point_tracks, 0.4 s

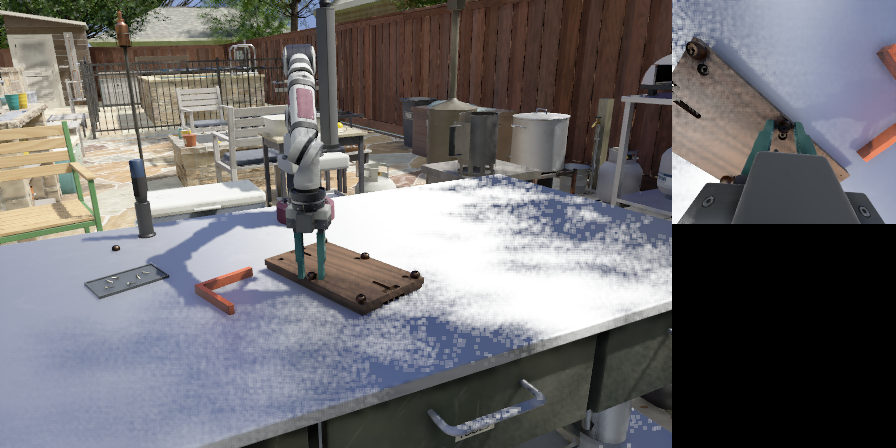R -49 97 1007, 3 95 32, -98 -3 18, 29. Camera 444, -3 -95 -31
0: (307.7, 214.3, 0.968)
1: (322.5, 272.2, 1.002)
2: (298.6, 271.0, 1.011)

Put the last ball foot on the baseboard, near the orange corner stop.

0: (304.0, 203.5, 0.965)
1: (319.0, 262.0, 0.998)
2: (295.1, 260.8, 1.007)
